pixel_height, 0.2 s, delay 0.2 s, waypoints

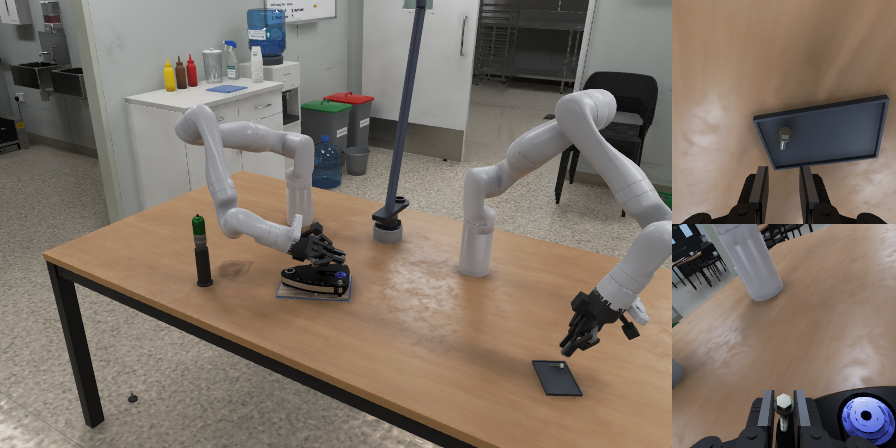R 3 761 1445, 91 39 13, -4 38 -92, 13. L 529 769 1035, -41 91 10, -24 0 -97, 22. Camera 844, 0 42 91, 100 0 0

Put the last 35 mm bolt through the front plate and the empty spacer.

R336255080500500502497 L569343075
